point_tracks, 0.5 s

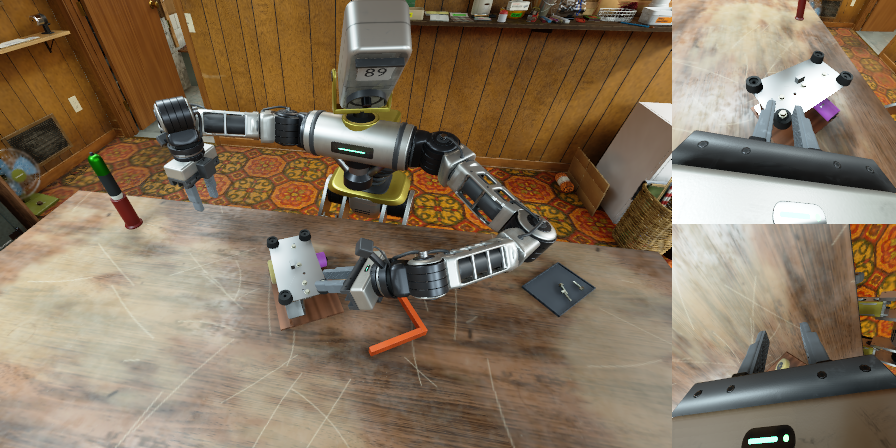R -313 -60 747, 0 73 68, 35 -64 69, 44. L -20 113 624, -81 13 57, 43 -54 73, 24. Base. Camera 635, -1 -73 -68
0: (188.8, 154.1, 0.665)
1: (196.2, 206.2, 0.725)
2: (213.2, 190.6, 0.769)
10: (377.8, 277.6, 0.556)
11: (329.7, 271.9, 0.641)
12: (319.7, 286.6, 0.608)
base: (0.000, 0.000, 0.000)

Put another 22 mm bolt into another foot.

10: (381.3, 276.1, 0.548)
11: (332.9, 269.7, 0.636)
12: (321.5, 286.6, 0.599)
